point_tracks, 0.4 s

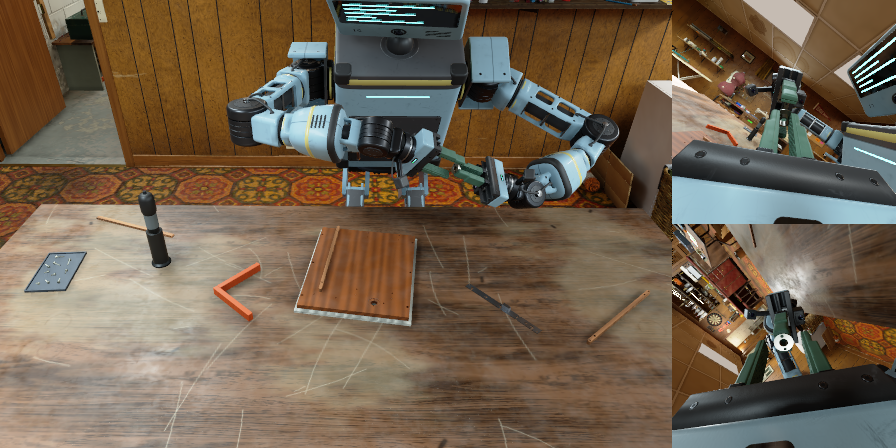R 268 -133 1208, 88 27 39, -47 46 75, 46. L 290 -127 1216, -88 -26 -39, 2 -85 52, 14. Base. Camera 1587, 0 -83 -56
0: (407.9, 149.2, 1.161)
1: (460.0, 157.9, 1.183)
2: (441.7, 173.5, 1.233)
10: (498.0, 183.7, 1.264)
11: (458.3, 163.1, 1.225)
12: (459.7, 174.6, 1.208)
base: (0.000, 0.000, 0.000)

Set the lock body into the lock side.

0: (407.9, 149.3, 1.161)
1: (453.4, 163.5, 1.201)
2: (447.9, 168.2, 1.216)
10: (498.0, 183.7, 1.264)
11: (458.6, 165.3, 1.222)
12: (459.5, 172.3, 1.211)
